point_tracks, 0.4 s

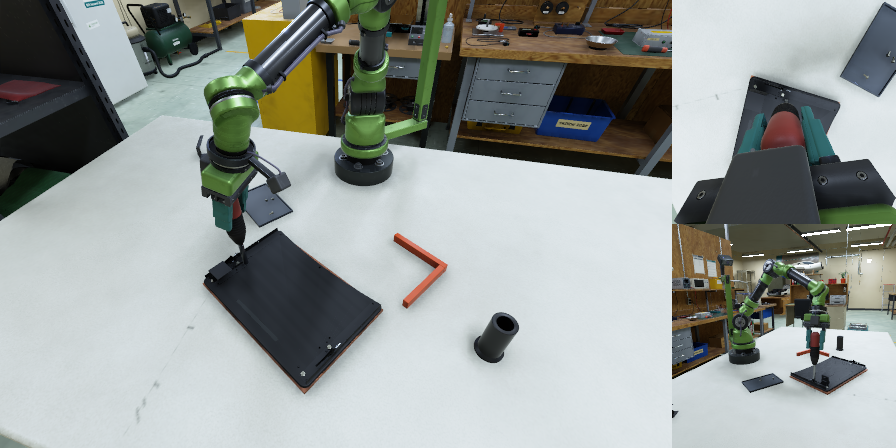R -190 -19 586, -24 64 72, 28 -67 69, 41. Camera 542, -2 -73 -69
0: (230.6, 160.8, 0.499)
1: (221.3, 223.9, 0.565)
2: (238.3, 202.2, 0.607)

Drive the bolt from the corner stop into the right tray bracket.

0: (230.6, 159.5, 0.498)
1: (223.0, 221.0, 0.567)
2: (237.3, 202.9, 0.602)
